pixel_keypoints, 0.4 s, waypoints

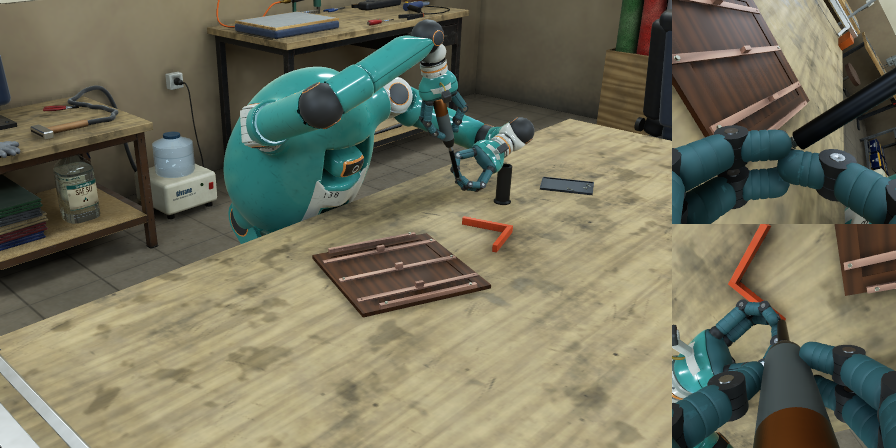R 262 -224 1773, 26 80 54, -94 33 -4, 20, tips 0 -19 145, 12 17 146, -12 20 147. L 300 -108 1862, -75 56 -34, -60 -80 1, 0, tips 0 5 129, 12 -5 130, -12 -4 130. Base. Camera 813, -1 -91 -41

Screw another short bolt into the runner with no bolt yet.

R599289500614355500604360500t500518492i500487496m500484495 L653395500t500499499i500501499m500501499 B500500500
